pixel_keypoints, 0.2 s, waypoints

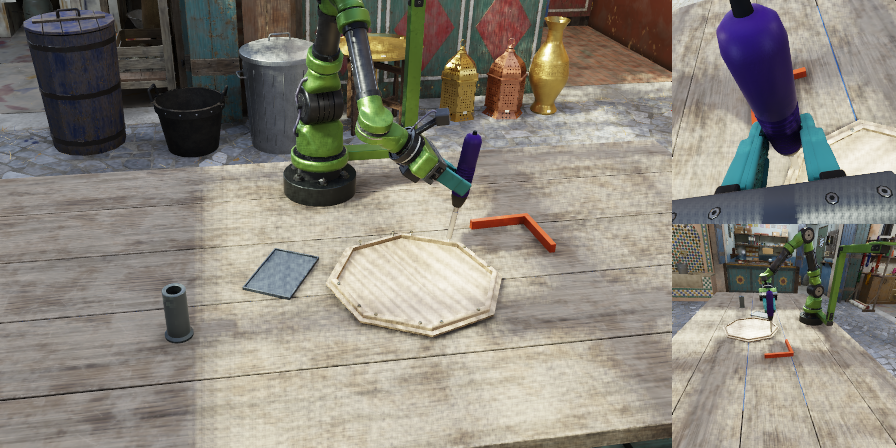R 235 -81 1369, 77 44 47, 19 55 -82, 33. Camera 1527, 1 -87 -50

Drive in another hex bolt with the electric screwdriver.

R565395507612430493616438512
